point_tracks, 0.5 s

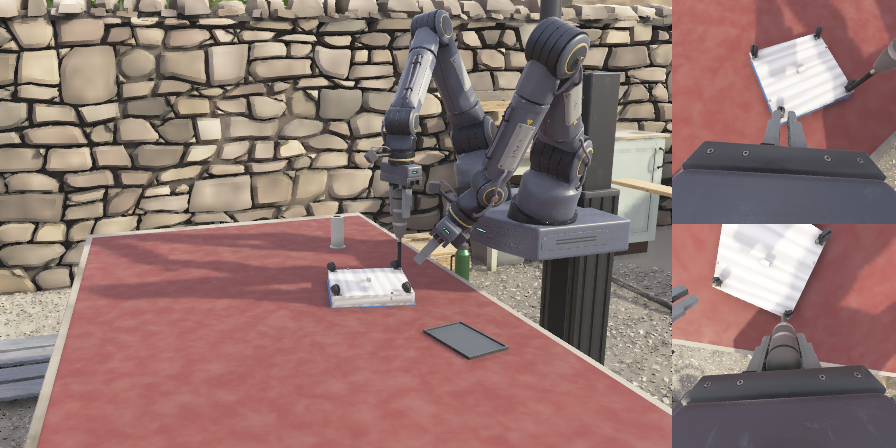R 162 -32 1604, 1 97 23, -54 -19 82, 36. L 194 75 1449, -59 68 42, 39 -22 89, 9. Base. Camera 531, -2 -97 -24
0: (399.8, 162.9, 1.576)
1: (406.1, 212.2, 1.581)
2: (392.3, 208.3, 1.627)
10: (455.7, 219.8, 1.398)
11: (422.0, 254.3, 1.462)
12: (418.5, 257.7, 1.436)
base: (0.000, 0.000, 0.000)

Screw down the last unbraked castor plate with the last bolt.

0: (400.0, 164.2, 1.577)
1: (401.6, 212.3, 1.596)
2: (396.6, 210.8, 1.613)
10: (455.7, 219.8, 1.398)
11: (422.0, 254.2, 1.463)
12: (418.5, 257.7, 1.436)
